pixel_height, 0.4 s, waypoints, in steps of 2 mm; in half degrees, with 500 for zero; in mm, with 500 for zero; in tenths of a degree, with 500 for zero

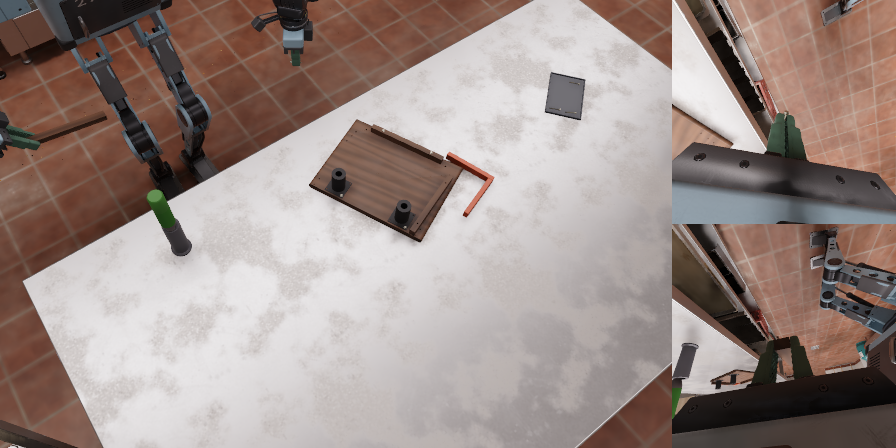R -682 1045 788, 47 81 34, -57 -1 82, 19. L -94 1079 1075, 0 100 0, 0 0 100, 2. Base. Camera 1961, 1 88 48, 100 -1 0

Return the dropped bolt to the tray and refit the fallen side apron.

R030140458500500500481 L295059441500500500498 B507553500
